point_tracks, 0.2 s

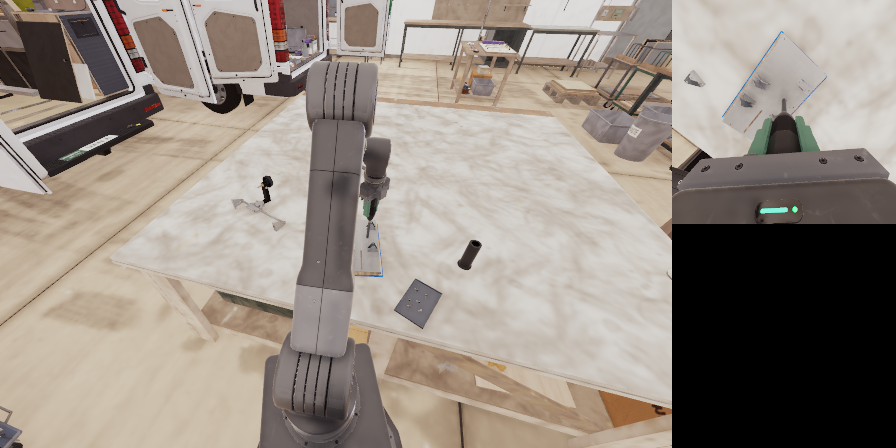R 120 -47 889, 0 72 69, 74 -46 49, 32. Base. Camera 736, 0 -73 -68
0: (373.2, 180.6, 0.807)
1: (364.4, 212.8, 0.876)
2: (374.5, 206.3, 0.902)
base: (0.000, 0.000, 0.000)

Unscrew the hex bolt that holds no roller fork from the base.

0: (373.0, 180.0, 0.807)
1: (367.7, 210.5, 0.883)
2: (370.7, 207.5, 0.895)
